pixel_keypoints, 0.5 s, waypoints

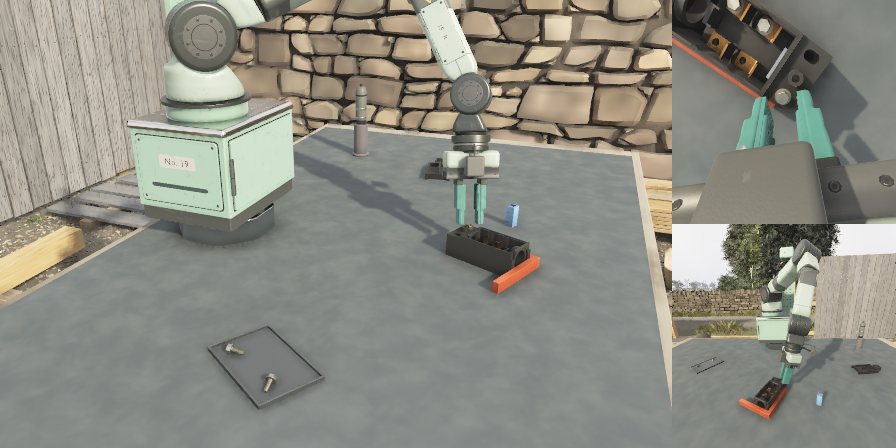R 248 -12 1074, 1 99 13, -100 1 3, 24. Camera 476, -1 -92 -40

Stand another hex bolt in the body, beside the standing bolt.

R632380494641477494621477494
